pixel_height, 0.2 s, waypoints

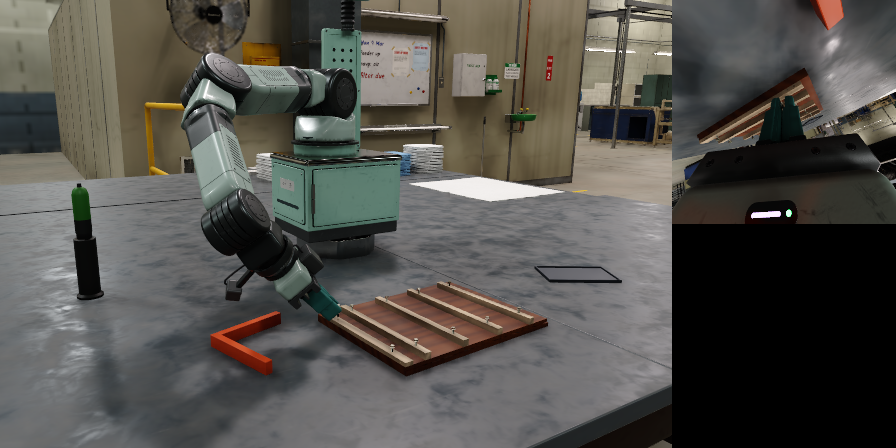R -11 330 833, 58 72 39, -29 -26 92, 6. Camera 371, 0 22 97, 100 0 0

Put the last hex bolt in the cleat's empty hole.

R328308040500500500494
